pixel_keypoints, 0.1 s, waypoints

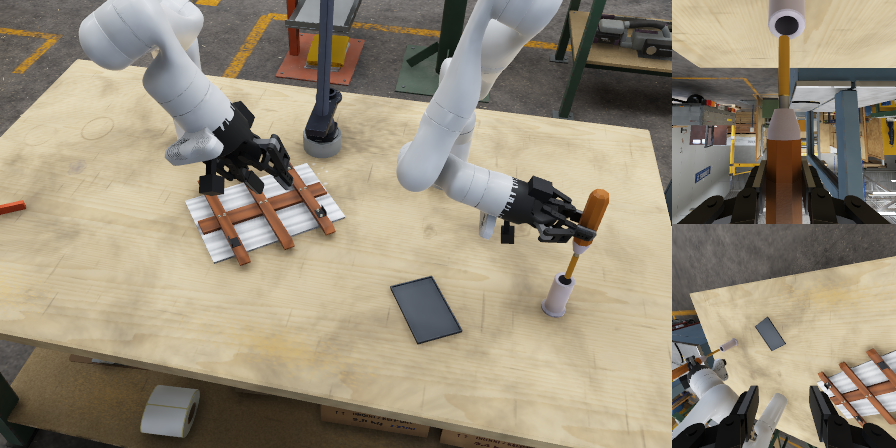R -105 -69 950, 48 53 70, -85 8 52, 50. L 432 1 1084, 94 33 5, 21 -69 69, 30. Camera 1014, 0 -70 -71

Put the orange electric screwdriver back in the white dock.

R385358500449428500414436500 L679467503741496493741507513
